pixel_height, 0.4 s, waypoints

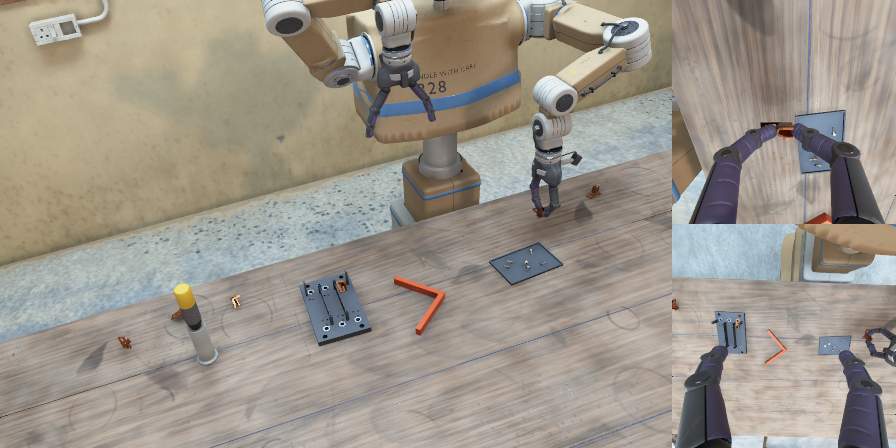R 69 638 1170, 0 100 0, 96 0 29, 126, tips 0 -74 146, 0 74 147. L 411 931 1195, 1 100 -1, 29 -1 -96, 15, tips 0 16 146, 0 -15 146. Base. Camera 1025, -7 61 79, 99 12 0

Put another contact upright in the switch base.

R399123387500500500500 L529206100500499500486t500498499i500505498 B500500500
